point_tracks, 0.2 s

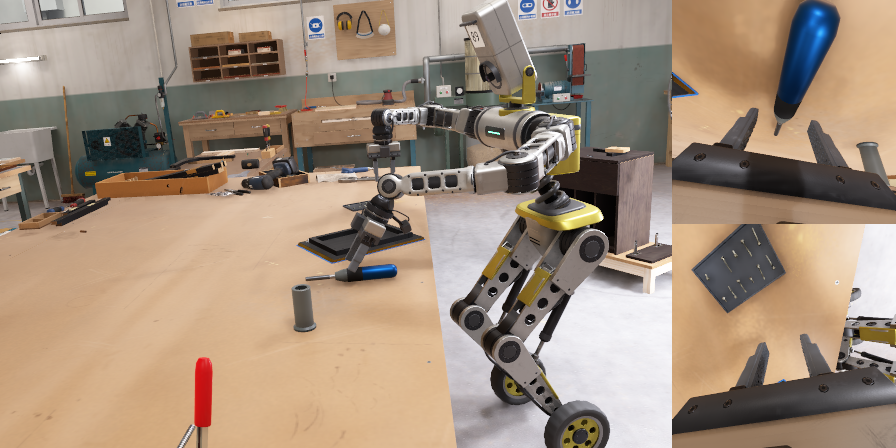R 171 -164 2085, 7 96 26, 99 -9 6, 45. L 40 91 1455, -45 87 20, 5 25 -97, 70. Base. Camera 521, -8 -96 -26
0: (382.0, 142.4, 2.054)
1: (374.6, 177.2, 2.083)
2: (392.8, 175.7, 2.087)
10: (374.0, 217.6, 1.431)
11: (352.6, 266.1, 1.411)
12: (349.8, 254.7, 1.498)
base: (0.000, 0.000, 0.000)

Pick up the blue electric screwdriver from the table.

0: (382.0, 142.4, 2.054)
1: (374.6, 177.3, 2.083)
2: (392.8, 175.7, 2.087)
10: (374.3, 222.5, 1.434)
11: (353.0, 270.8, 1.414)
12: (350.1, 259.2, 1.501)
